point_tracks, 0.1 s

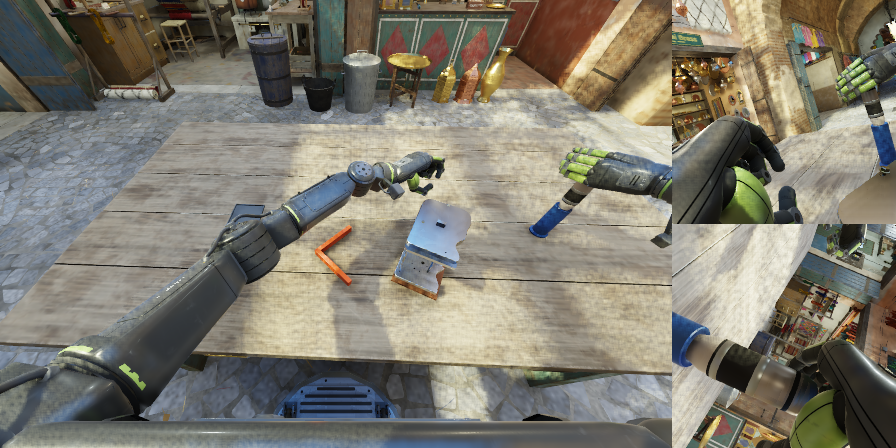R 609 -136 585, 23 -48 85, -97 -15 18, 64, tips 15 8 125, 21 86 125, 4 86 125, -12 87 122, -28 89 109. L 262 -108 627, 75 38 54, -55 81 18, 7, tips 18 -31 106, 18 -63 108, 6 -43 74, -9 -40 66, -21 -39 60. Base. Head 0 50. Camera 562, 0 -64 -77
0: (621.2, 184.4, 0.484)
1: (603.0, 169.6, 0.578)
2: (563.5, 165.8, 0.593)
3: (0.015, 0.008, 0.125)
4: (0.021, 0.086, 0.125)
5: (0.004, 0.086, 0.125)
6: (-0.012, 0.087, 0.122)
7: (-0.028, 0.089, 0.109)
10: (408.1, 157.6, 0.561)
11: (431.3, 186.3, 0.629)
12: (437.8, 177.6, 0.624)
13: (0.018, -0.031, 0.106)
14: (0.018, -0.063, 0.108)
15: (0.006, -0.043, 0.074)
16: (-0.009, -0.040, 0.066)
17: (-0.021, -0.039, 0.060)
base: (0.000, 0.000, 0.000)
head: (0.001, 0.872)

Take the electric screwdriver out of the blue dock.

0: (609.5, 193.8, 0.503)
1: (593.6, 178.1, 0.597)
2: (555.6, 174.3, 0.613)
4: (0.021, 0.087, 0.125)
6: (-0.013, 0.087, 0.122)
7: (-0.028, 0.088, 0.109)
10: (408.0, 157.7, 0.561)
11: (431.2, 186.4, 0.629)
12: (437.8, 177.6, 0.624)
17: (-0.021, -0.040, 0.059)
